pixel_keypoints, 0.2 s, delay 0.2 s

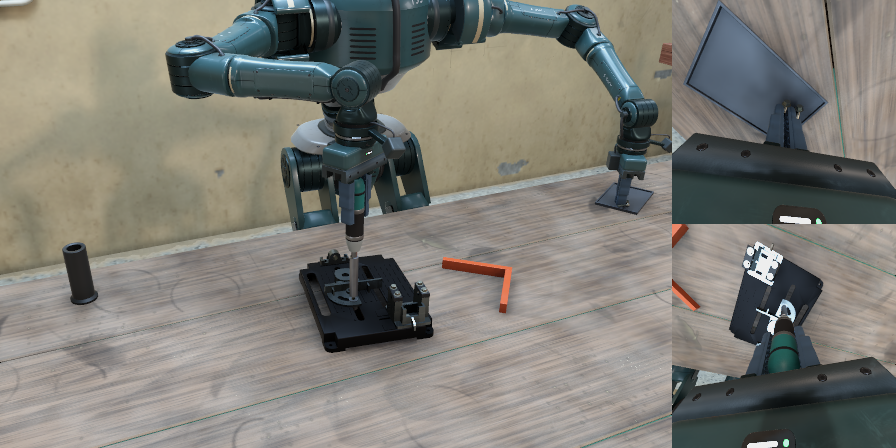R 31 -19 1042, 0 90 44, -61 35 -71, 30. L 671 -59 1521, 0 89 45, -17 45 -88, 4. Base. Camera 655, 0 -89 -45

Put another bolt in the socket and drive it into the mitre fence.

R518381500521482490514488511 L792391500783465502780460498 B500500500
